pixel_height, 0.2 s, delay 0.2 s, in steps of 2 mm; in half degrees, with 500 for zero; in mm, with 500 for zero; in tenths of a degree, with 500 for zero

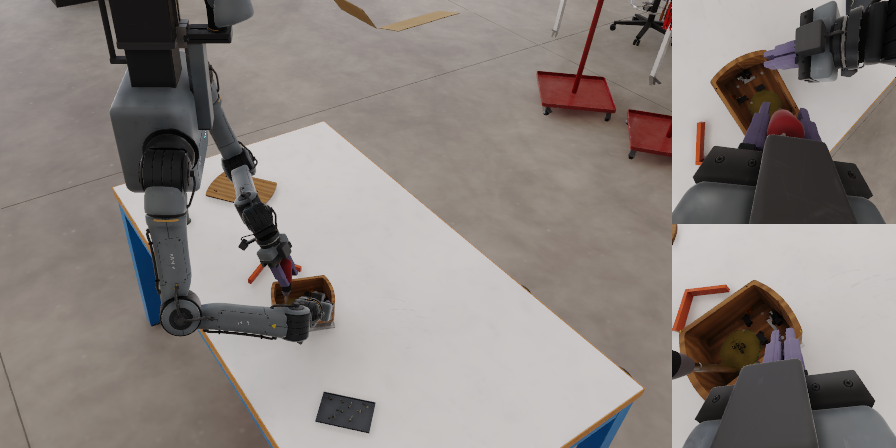R 0 1407 1308, 24 63 74, 95 0 -31, 8. L -104 1309 1323, 39 90 -19, -45 1 -89, 39. Base. Camera 2277, 2 64 77, 100 -3 0

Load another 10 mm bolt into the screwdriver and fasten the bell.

R322304433499500500501 L287278479500500500461
